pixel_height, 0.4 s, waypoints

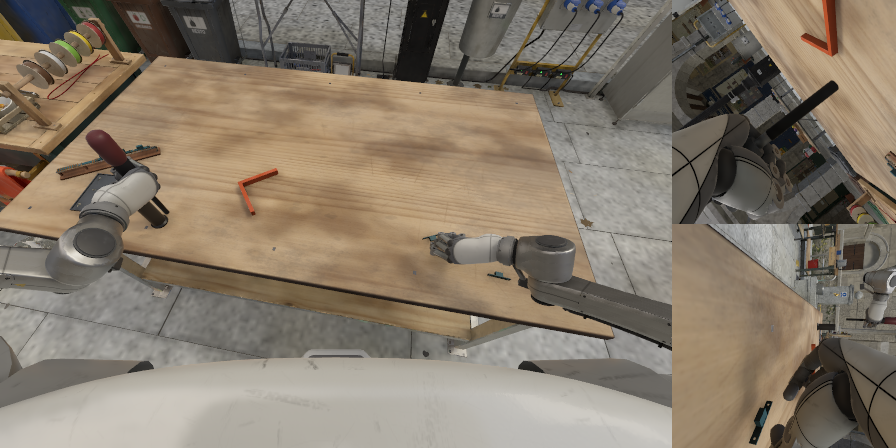R 289 641 345, -19 64 74, -97 0 -25, 16, tips 16 28 122, 17 73 123, 7 47 80, -11 43 71. L -453 425 398, -71 9 70, -71 -12 -70, 0, tips 24 -69 112, 22 -45 68, 6 -43 69, -10 -41 63. Base. Head 0 58. Camera 679, 0 85 53, 100 0 0

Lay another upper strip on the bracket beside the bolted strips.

R437237027500498500501t500499500i500500500m500500500r500500501 L121169255500500499500t501498498i500500499m499493496r499499497 B500500500
